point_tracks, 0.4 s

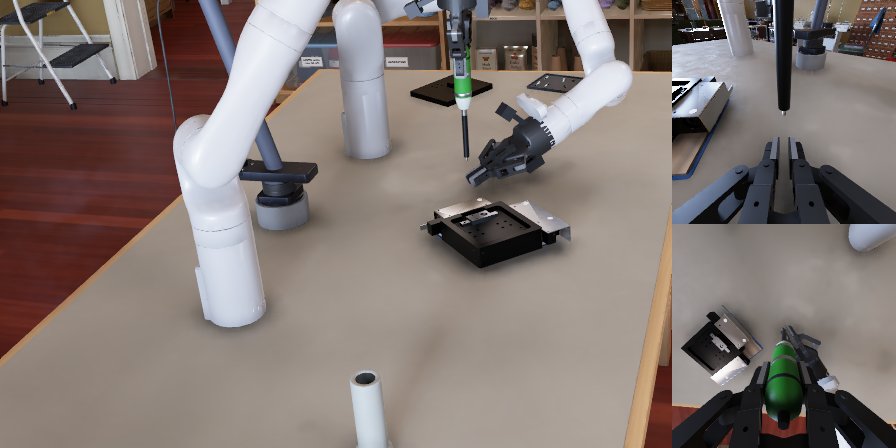R 225 -292 1856, 11 89 44, 25 -46 85, 31. L 273 -94 1964, -82 57 -6, -33 -39 86, 10. Camera 851, -12 -89 -44
0: (457.2, -6.0, 1.803)
1: (458.7, 64.8, 1.834)
2: (462.8, 55.7, 1.878)
10: (530.5, 137.7, 1.971)
11: (475.7, 170.5, 1.977)
12: (482.7, 175.9, 1.951)

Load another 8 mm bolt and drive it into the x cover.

0: (458.5, -10.1, 1.794)
1: (461.0, 58.3, 1.839)
2: (463.1, 54.7, 1.856)
10: (535.6, 133.7, 1.972)
11: (480.8, 166.7, 1.978)
12: (487.9, 172.1, 1.952)
